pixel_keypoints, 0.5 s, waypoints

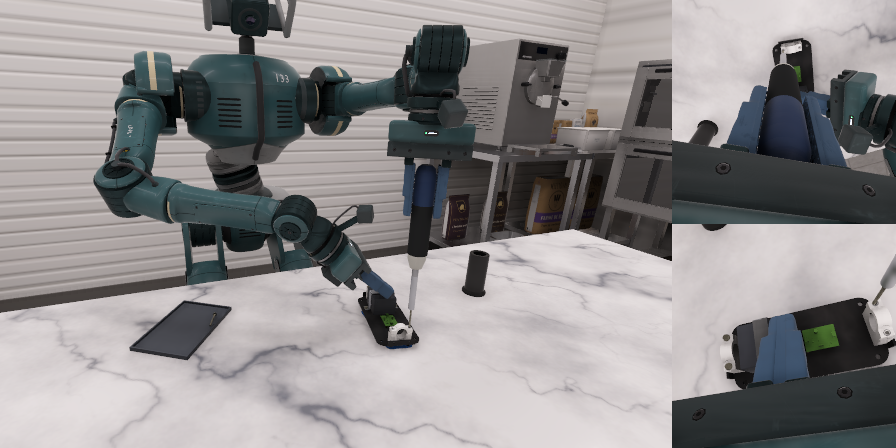R 87 117 679, 73 60 32, 15 31 -94, 0. L 125 -23 552, -4 96 28, -98 -10 18, 31. Base. Camera 373, 4 -95 -31

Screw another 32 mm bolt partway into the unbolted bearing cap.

R499537500546591500549599500 L594346495577473491591475500 B500500500
